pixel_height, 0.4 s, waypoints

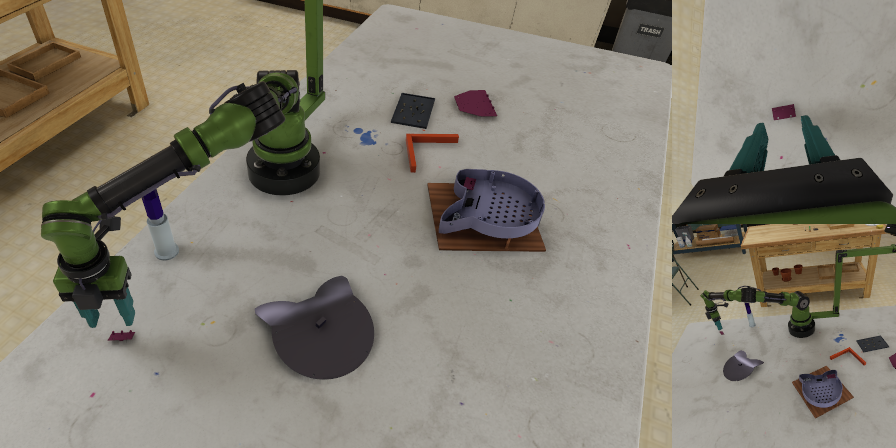R -363 742 529, 0 100 0, 100 0 7, 48. Camera 811, 1 70 71, 100 -1 0

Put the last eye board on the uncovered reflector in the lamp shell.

R119333013499500500500
